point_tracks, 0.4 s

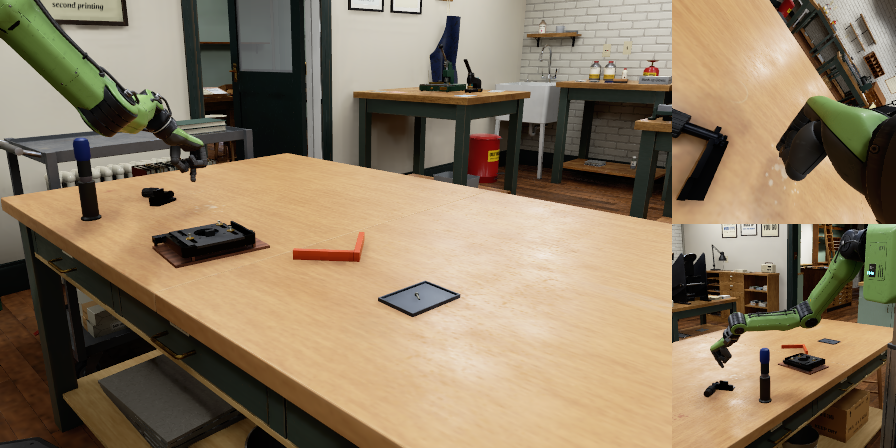R -387 -126 1526, 19 97 14, 62 -23 75, 0, tips 21 44 80, 17 48 124, 7 44 74, -10 40 66. Base. Camera 389, -1 -96 -29
0: (181.9, 132.2, 1.509)
1: (188.8, 176.9, 1.518)
2: (194.9, 175.7, 1.533)
3: (0.021, 0.044, 0.080)
4: (0.017, 0.048, 0.124)
5: (0.007, 0.044, 0.074)
6: (-0.010, 0.040, 0.066)
base: (0.000, 0.000, 0.000)

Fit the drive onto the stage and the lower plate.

0: (171.1, 133.6, 1.558)
1: (176.4, 176.6, 1.588)
2: (181.6, 174.8, 1.604)
4: (0.017, 0.049, 0.125)
5: (0.007, 0.044, 0.073)
